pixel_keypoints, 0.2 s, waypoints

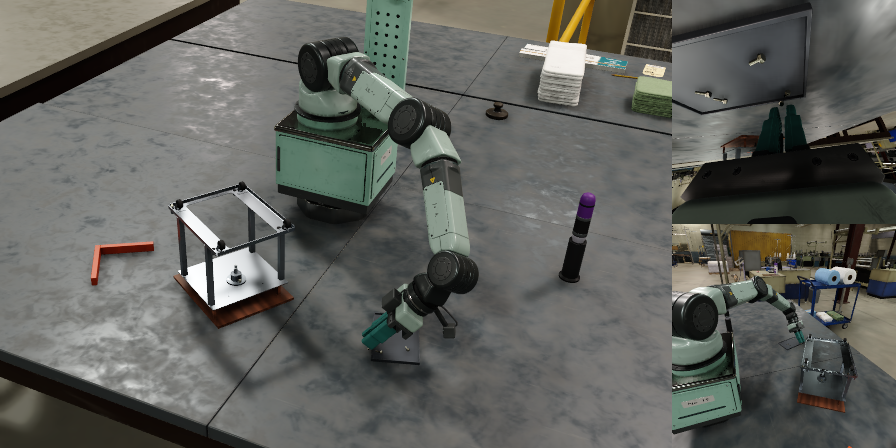R 69 226 1529, -66 61 43, -7 52 -85, 10. Camera 1026, 4 -85 -53

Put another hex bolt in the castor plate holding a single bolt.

R576620500535662501534677501
